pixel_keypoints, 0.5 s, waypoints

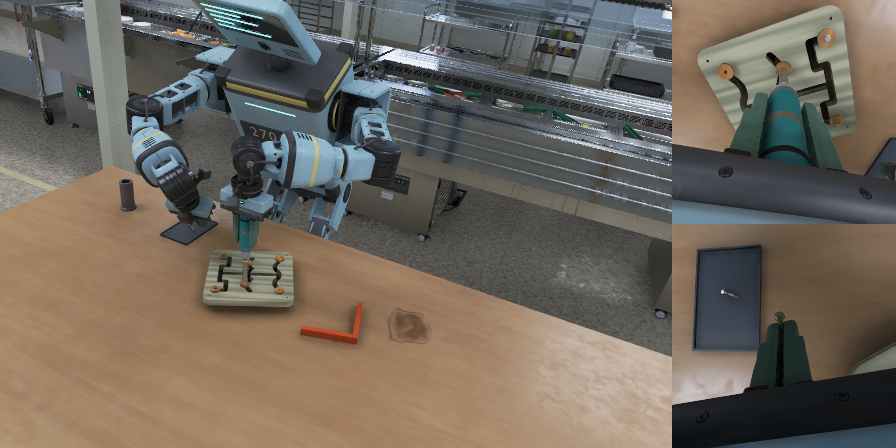R -366 -5 1442, 6 43 90, 97 21 -16, 3. L -210 34 1233, -11 86 49, -90 -30 32, 30. Base. Camera 838, 11 -86 -50

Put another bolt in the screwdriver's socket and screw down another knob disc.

R338491479375519460376523455 L411456502405521498413525506 B500500500
